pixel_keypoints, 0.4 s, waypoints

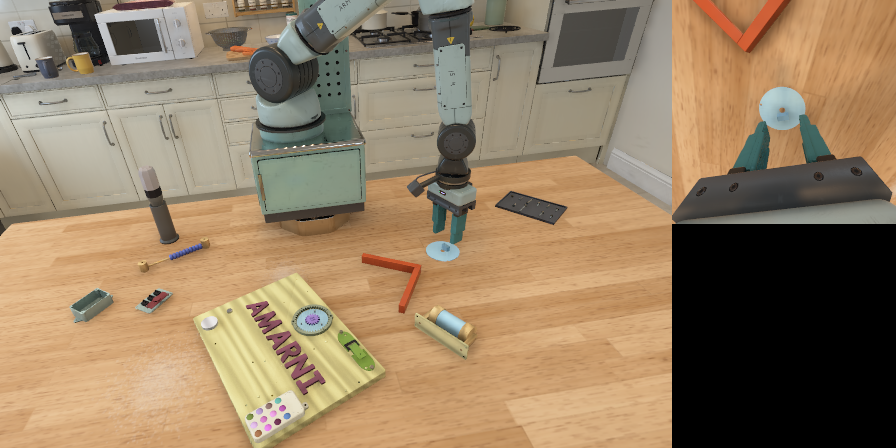R 249 18 917, 7 84 54, -52 -43 74, 43. Camera 575, -7 -84 -54

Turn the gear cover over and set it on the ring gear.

R613459519617536523602520512
